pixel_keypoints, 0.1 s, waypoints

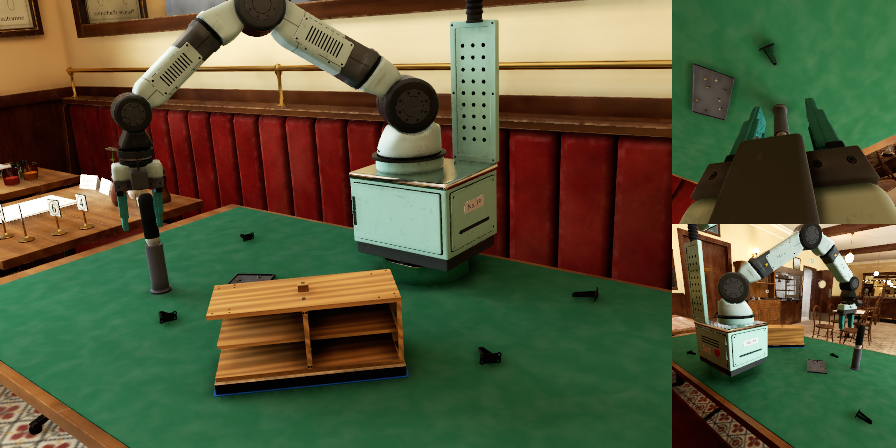R -395 -4 1372, 2 96 29, -93 12 -34, 56. Camera 573, -8 -95 -30

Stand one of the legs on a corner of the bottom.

R313499518336575521301587509
